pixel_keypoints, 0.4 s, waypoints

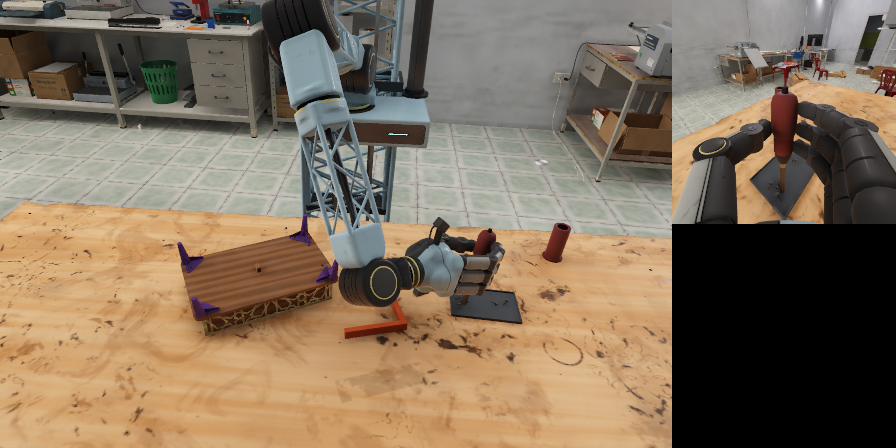R 289 60 908, 84 -14 53, 52 51 -69, 29, tips 0 -27 175, 30 25 177, 0 26 177, -30 24 178. Camera 702, 2 -83 -56

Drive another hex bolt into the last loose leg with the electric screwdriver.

R598558497635534492647548504t500519493i500489497m500489496r500490497
